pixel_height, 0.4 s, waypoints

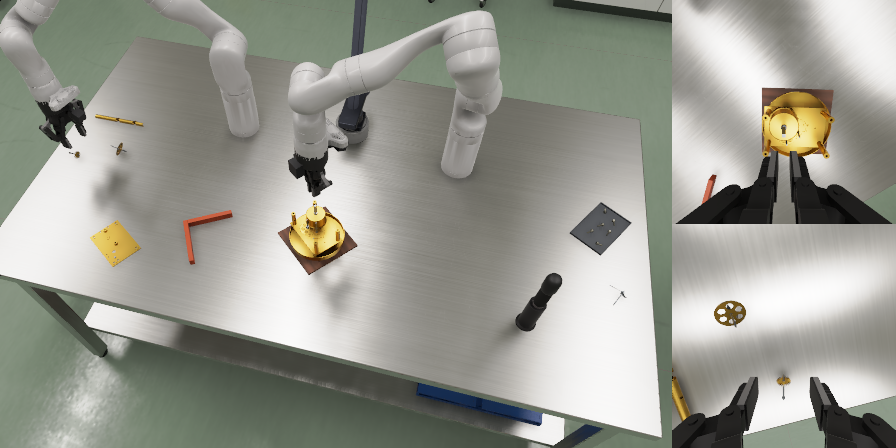R -758 1133 1064, 6 99 -10, -46 -6 -89, 50. L -65 1041 806, 0 100 0, 59 0 -81, 11. Camera 1235, -1 83 56, 100 1 0

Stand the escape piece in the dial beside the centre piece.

R059130104503508508500 L313185194500500500499
